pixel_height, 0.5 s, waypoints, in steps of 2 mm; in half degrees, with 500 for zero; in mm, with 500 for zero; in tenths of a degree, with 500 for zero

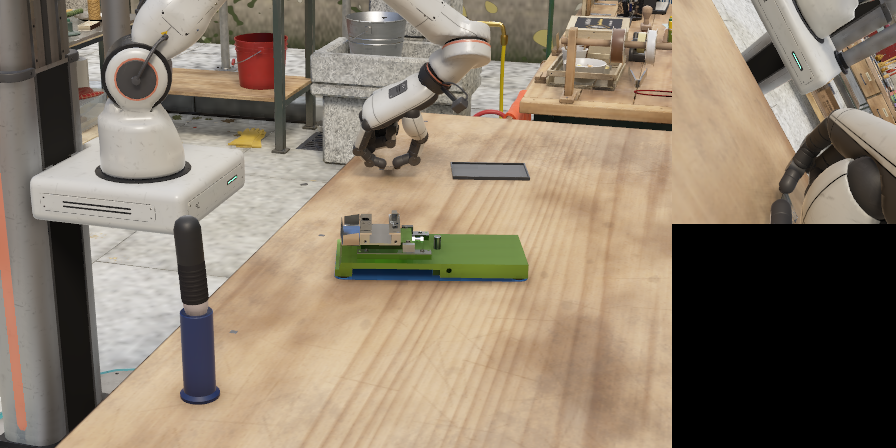R 101 634 2066, 0 94 33, -100 0 2, 2, tips 25 49 155, 26 80 157, 10 63 91, -15 60 82, -31 58 74. Base. Camera 1415, 0 34 94, 100 0 0

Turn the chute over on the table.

R387174384477500501498t500504498i501496498m500500500r500500500l501500501
